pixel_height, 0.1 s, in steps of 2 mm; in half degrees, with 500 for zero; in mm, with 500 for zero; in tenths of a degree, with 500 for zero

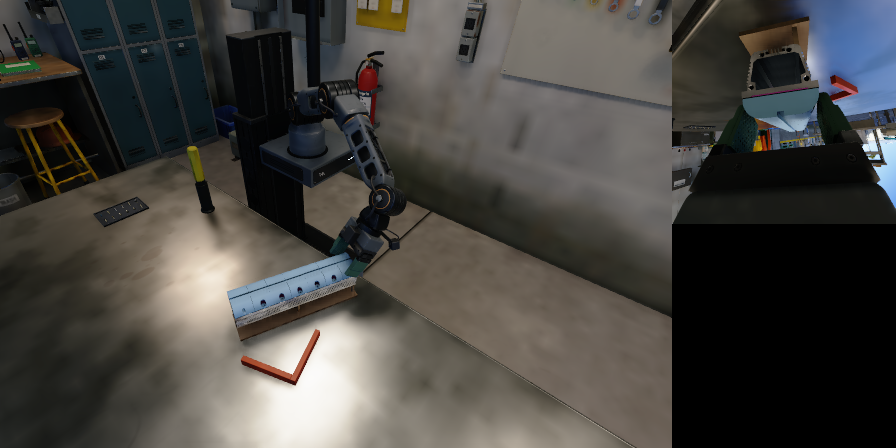R 34 611 625, -52 82 -24, 44 1 -90, 74. Base. Camera 1476, 1 62 79, 100 -2 0

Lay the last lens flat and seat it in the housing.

R343261431500500500520
